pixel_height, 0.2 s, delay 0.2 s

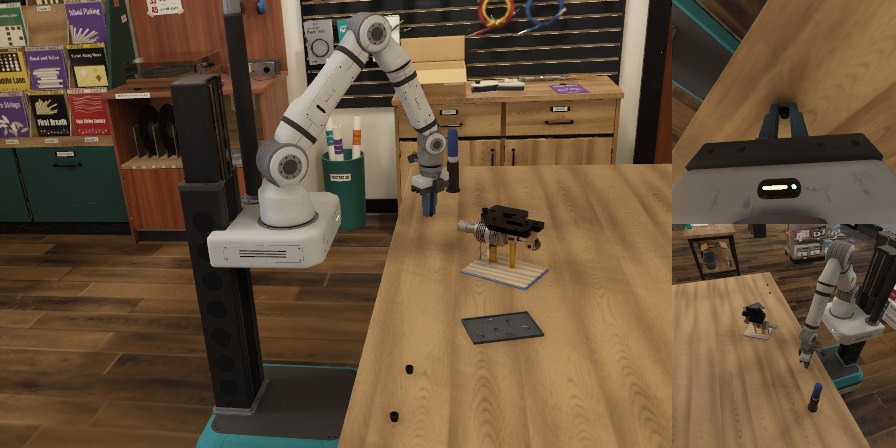R 229 742 1883, -5 100 7, 80 -1 60, 15. Base. Camera 758, -3 38 93, 100 7 0

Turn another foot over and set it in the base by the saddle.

R429203041503493503486 B500500500
